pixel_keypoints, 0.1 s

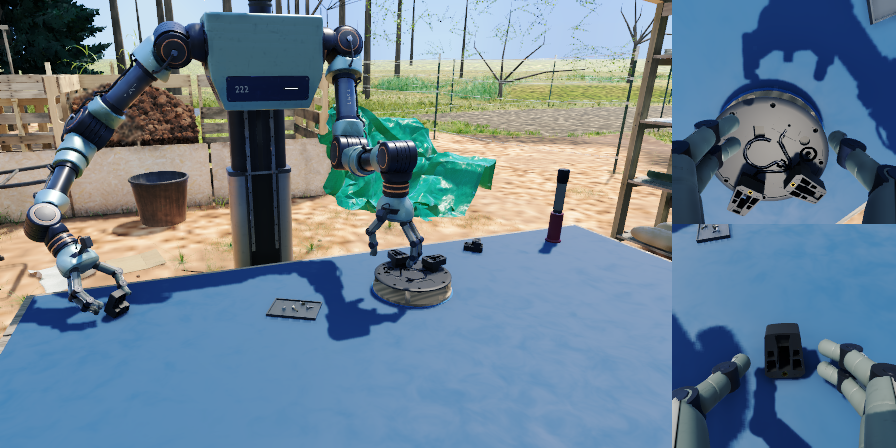R -509 166 1050, 69 72 -6, -39 29 -87, 63, tips 0 -41 146, 12 40 147, -12 39 146. L 134 73 1099, 0 95 32, -83 -19 53, 83, tips 0 51 145, 12 -49 147, -12 -49 146. Base. Camera 1289, 0 -95 -32

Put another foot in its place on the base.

R244554500292599503261625497t500500499i500500500m500501500 L555472485535536493573555476t500500500i500500500m500500500 B500500500
